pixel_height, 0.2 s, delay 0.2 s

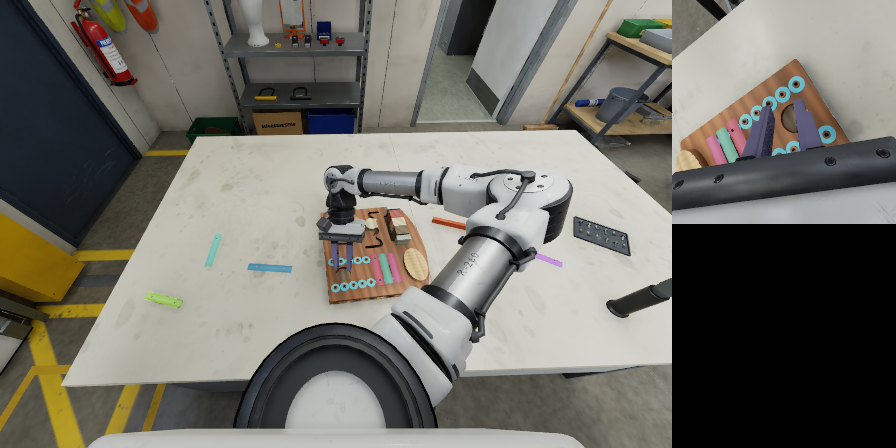R 18 583 320, 3 81 -59, -96 18 21, 24. Base. Head 0 52. Camera 661, 0 79 62, 100 0 0

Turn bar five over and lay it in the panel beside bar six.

R309269078506535500511 B500500500 E500500
